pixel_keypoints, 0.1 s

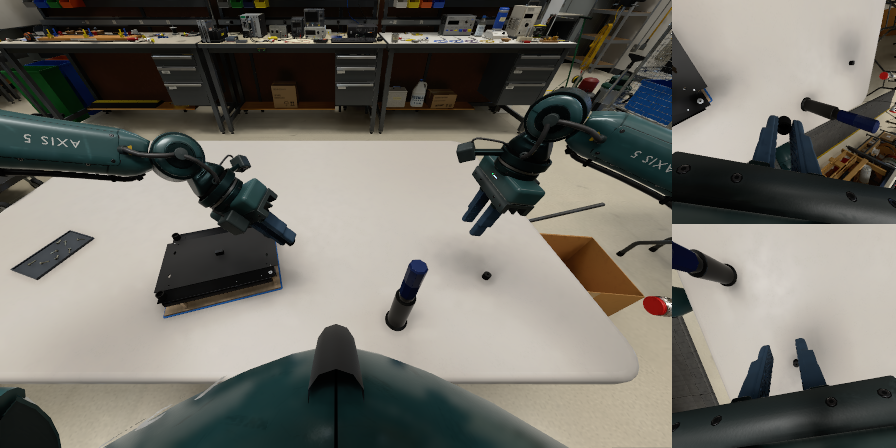R 271 -2 469, -14 70 70, 1 -71 71, 28. L -98 24 452, 61 56 57, 76 -21 -61, 15. Base. Head 0 45. Camera 1288, 0 -71 -71

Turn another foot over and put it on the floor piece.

R673431542648517537637493535 L400465523447526556438530521 B500500500 E501500
